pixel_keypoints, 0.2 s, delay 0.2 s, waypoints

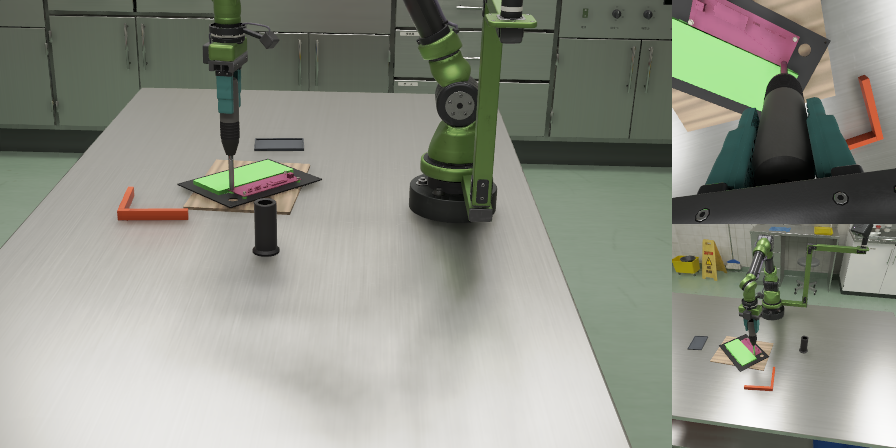R -205 -231 1913, -2 93 38, -19 37 -91, 37. Camera 712, 1 -92 -38

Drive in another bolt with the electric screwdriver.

R405235484405318488397331493
